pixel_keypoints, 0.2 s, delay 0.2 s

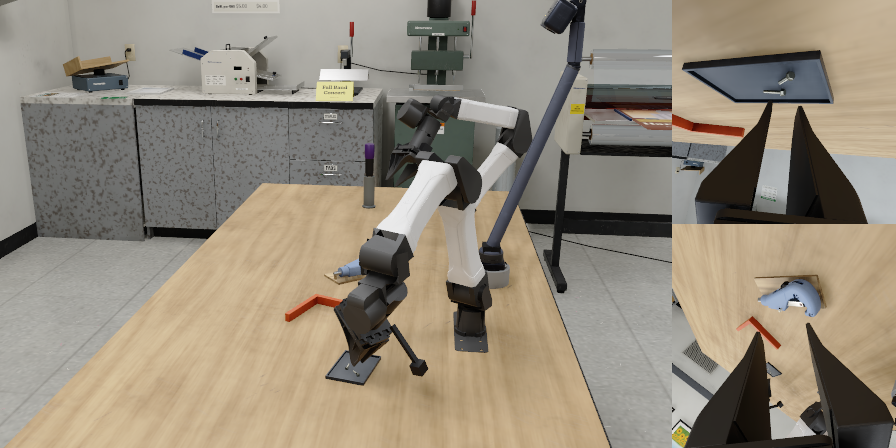R 162 -125 2020, -46 87 -16, 76 48 44, 33. L 44 259 1363, -40 60 69, -76 20 -61, 19. Camera 693, 0 -95 -30

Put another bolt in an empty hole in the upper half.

R574379500548425499563441501 L550668504515718504529708504
